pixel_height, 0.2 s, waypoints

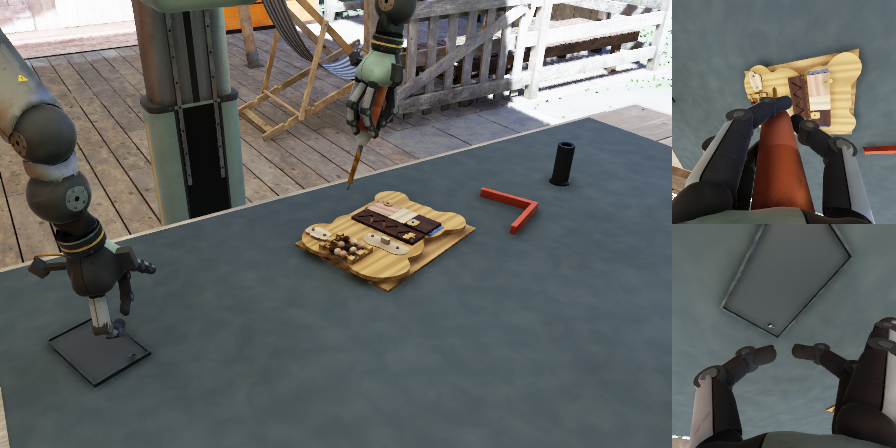R -323 580 720, 15 98 12, -3 -11 99, 16, tips 0 -17 129, 23 100 132, 0 16 131, -23 103 129. L 65 424 1124, -19 97 -14, 83 23 51, 27, tips 0 15 144, 23 0 146, 0 -30 147, -23 -1 146. Base. Camera 644, 0 50 87, 100 0 0

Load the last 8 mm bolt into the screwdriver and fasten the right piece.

R124323059490458504501t500500500i500503497m500500500r500500501 L380127209503501497485t500483492i500500500m500528491r500500500 B500500500
